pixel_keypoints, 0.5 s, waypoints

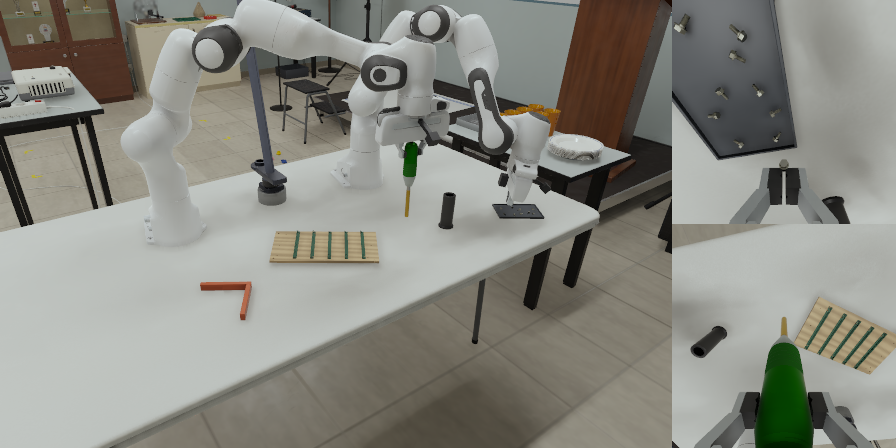R 197 -190 1291, 0 87 50, -92 20 -35, 36. L 570 -78 1611, -16 88 46, -18 43 -89, 2. Camera 786, 0 -87 -49

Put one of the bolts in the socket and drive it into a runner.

R579317492576383491573386494 L691423463674477457668470461
